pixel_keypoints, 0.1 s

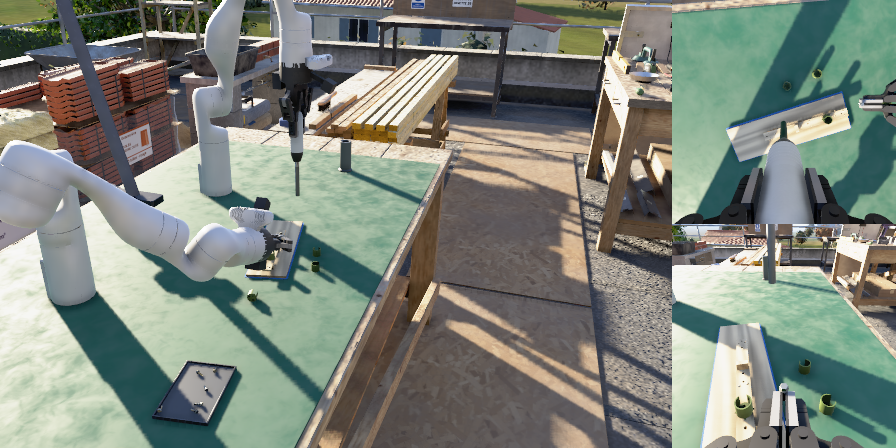R -133 36 1325, 29 -4 96, 95 13 -28, 2. L -91 -232 1385, -1 91 42, -38 38 -84, 32. Camera 702, 1 -91 -42

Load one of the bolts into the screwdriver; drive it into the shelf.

R418529500437522499444524500 L453282464452363475456360456
